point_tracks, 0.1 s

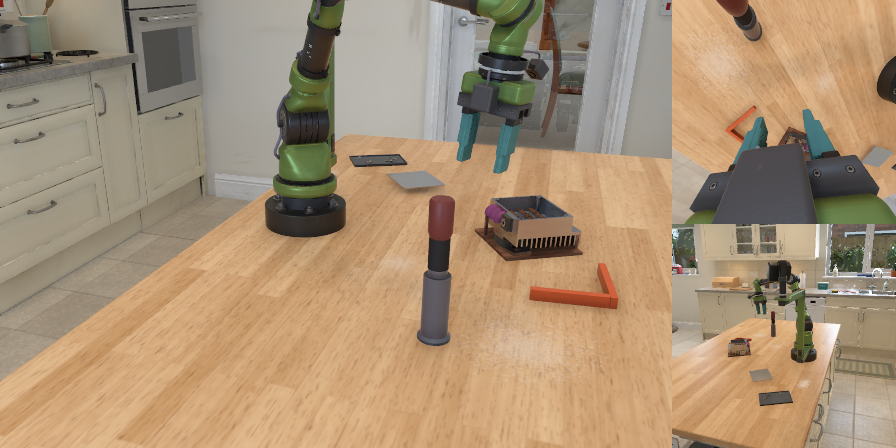R 222 -99 957, -11 91 41, -75 -34 57, 52. Camera 485, 0 -93 -36
0: (498.6, 77.7, 0.908)
1: (503.4, 164.1, 0.936)
2: (461.2, 150.6, 0.977)

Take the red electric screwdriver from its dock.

0: (481.7, 74.1, 0.863)
1: (487.7, 165.4, 0.886)
2: (448.6, 151.2, 0.936)
